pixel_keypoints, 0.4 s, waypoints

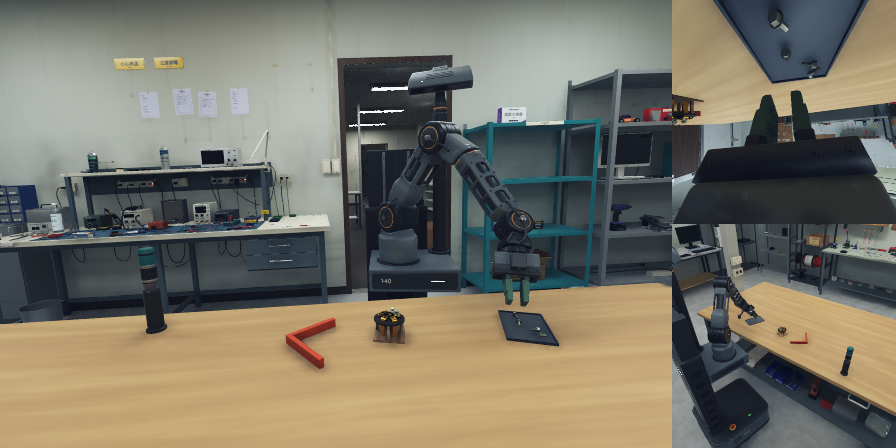R 413 170 746, -20 87 -44, 94 5 -33, 20. Base. Camera 369, -4 -99 -15

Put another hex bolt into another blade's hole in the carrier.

R679549507672618505691621503
